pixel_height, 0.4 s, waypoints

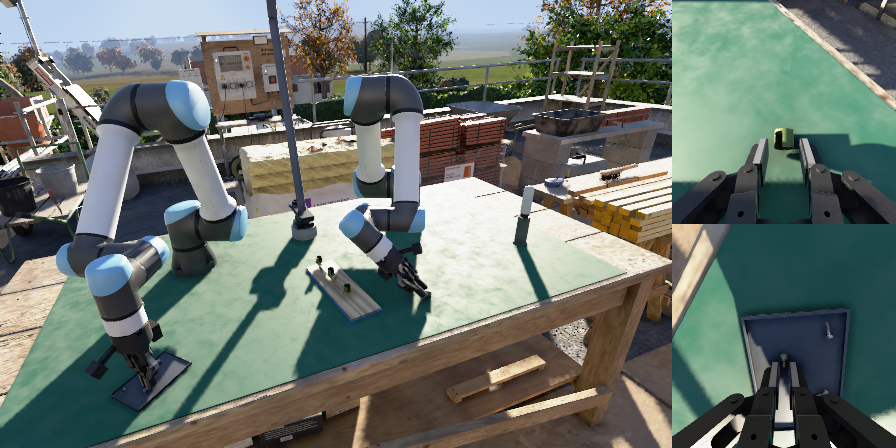R -453 644 610, 0 100 1, -85 0 52, 9. L 210 645 909, 69 71 -16, -22 -1 -97, 32. Camera 676, -2 43 90, 100 5 0

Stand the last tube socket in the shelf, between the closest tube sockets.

R147378029500500500501 L420288027500500500469
